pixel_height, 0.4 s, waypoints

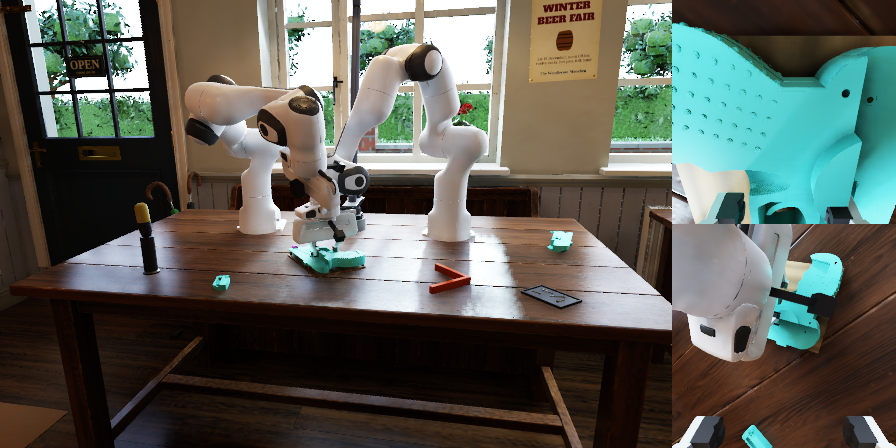R -69 248 1201, 1 88 48, 62 37 -69, 74. L -40 429 1343, 0 100 0, -90 0 -44, 49. Camera 474, -1 25 97, 100 2 0

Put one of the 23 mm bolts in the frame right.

L325243063500500500500
